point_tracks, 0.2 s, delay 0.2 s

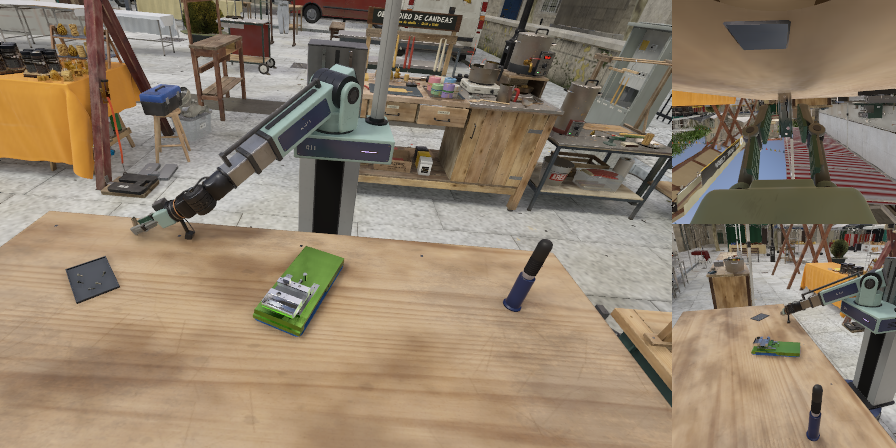R -610 5 1058, -91 34 23, 1 57 -82, 34. Base. Camera 686, 8 -82 -57
0: (170.4, 211.4, 1.031)
1: (143.5, 219.8, 1.080)
2: (135.3, 229.8, 1.035)
base: (0.000, 0.000, 0.000)

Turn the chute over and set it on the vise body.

0: (170.4, 211.4, 1.031)
1: (141.1, 222.8, 1.066)
2: (138.0, 226.5, 1.050)
